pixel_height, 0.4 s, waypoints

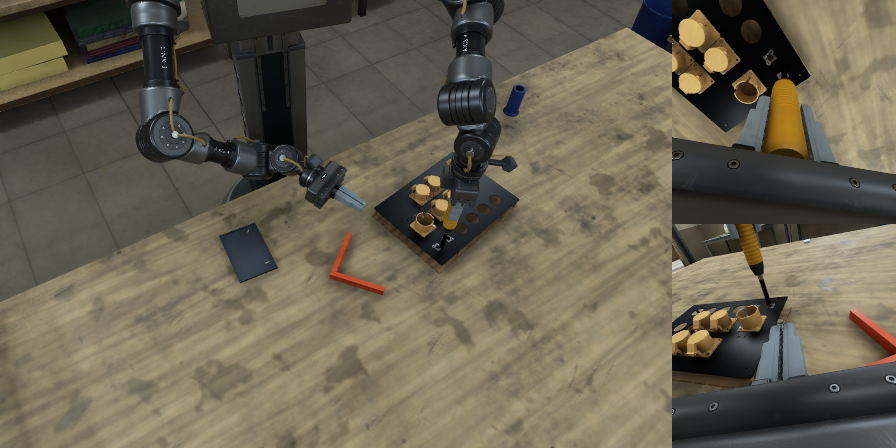R 82 942 764, 84 18 -51, -52 0 -86, 2. L 280 860 692, 0 100 0, -12 0 -99, 30. Base. Camera 1047, 2 80 60, 100 -3 0

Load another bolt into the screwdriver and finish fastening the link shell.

R359205104500500500499 L454204199500501501470 B500500500
